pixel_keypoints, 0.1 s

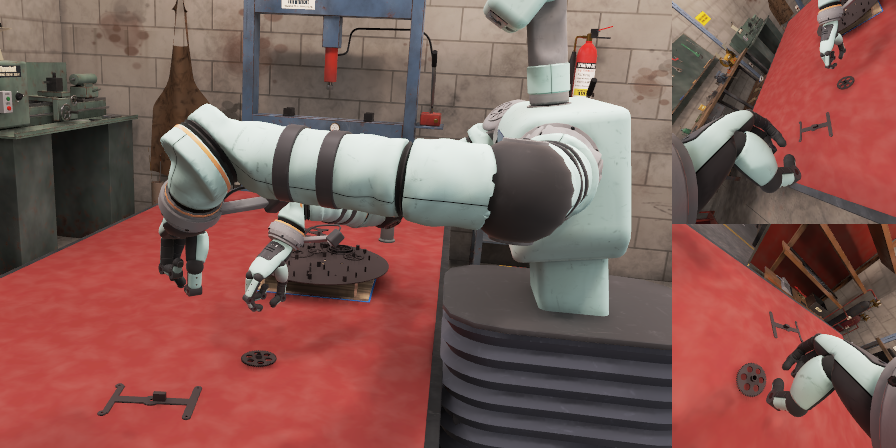R -118 144 1088, -4 96 26, -70 15 -70, 8, tips 15 25 91, 15 54 92, 5 37 62. L -175 79 744, -5 97 24, 57 23 -79, 7, tips 14 -25 90, 15 -53 91, 5 -37 62. Base. Camera 501, 5 -97 -25

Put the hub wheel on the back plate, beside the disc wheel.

R428548491432648489421653493t499500499i500500500m500500500 L347448500351605503344595498t500500500i500500500m500500500 B500500500
